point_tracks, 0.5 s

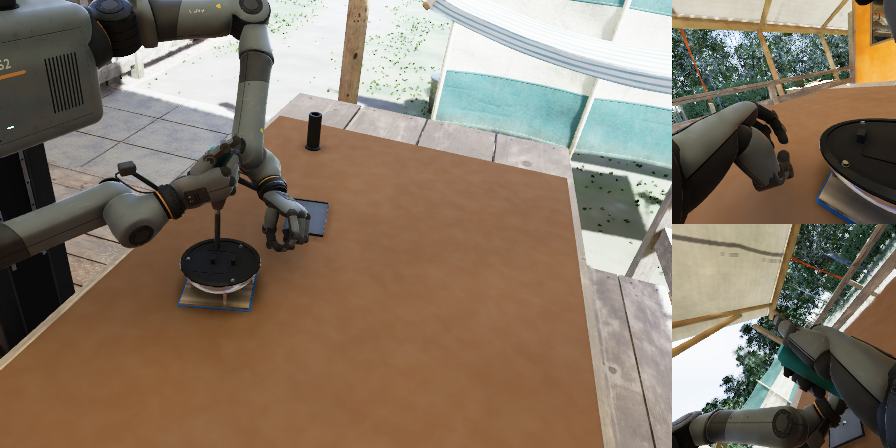R -200 -142 1013, 27 -73 63, 96 12 -27, 0, tips 72 93 78, 24 40 91, 6 28 77, -12 27 72. L -109 57 1101, -7 99 -12, -78 2 62, 1, tips 17 -34 107, 25 -59 109, 6 -44 75, -13 -40 67. Base. Camera 1478, 10 -83 -55
0: (200.8, 191.5, 0.937)
1: (223.3, 146.5, 1.015)
2: (233.0, 147.4, 1.010)
3: (0.072, 0.093, 0.078)
4: (0.024, 0.040, 0.091)
5: (0.006, 0.028, 0.077)
6: (-0.012, 0.027, 0.072)
10: (286.1, 193.1, 1.115)
11: (277.7, 251.2, 1.107)
12: (285.3, 251.4, 1.094)
13: (0.017, -0.034, 0.107)
14: (0.025, -0.059, 0.109)
15: (0.006, -0.044, 0.075)
16: (-0.013, -0.040, 0.067)
base: (0.000, 0.000, 0.000)

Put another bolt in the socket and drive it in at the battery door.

0: (199.8, 186.4, 0.931)
1: (222.9, 141.4, 1.008)
2: (232.7, 142.5, 1.003)
3: (0.066, 0.095, 0.079)
4: (0.024, 0.038, 0.083)
5: (0.006, 0.029, 0.070)
6: (-0.012, 0.029, 0.066)
10: (286.2, 193.2, 1.115)
11: (277.8, 251.3, 1.107)
12: (285.3, 251.4, 1.094)
13: (0.017, -0.033, 0.107)
15: (0.006, -0.044, 0.074)
16: (-0.013, -0.040, 0.066)
